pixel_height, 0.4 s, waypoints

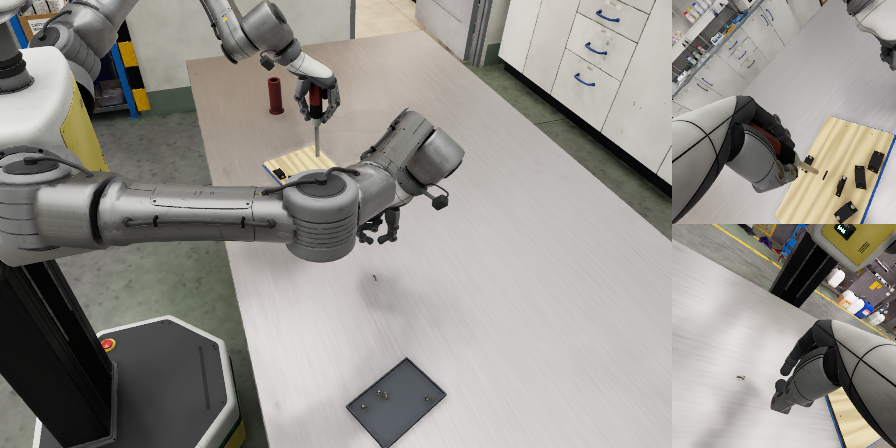R 83 729 745, 0 100 -1, -100 0 -1, 0, tips 18 39 122, 19 63 124, 7 47 80, -11 44 71. L -45 592 1030, -4 100 2, -100 -4 -4, 19, tips 15 -30 134, 26 -66 135, 7 -66 135, -11 -47 60. Base. Camera 794, 0 67 74, 100 0 0

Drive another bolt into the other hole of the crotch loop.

R373261024498472499501t500500500i500499500m500500500r500500499 L316114203500500500485t498469488i497514494m499513494r500500500
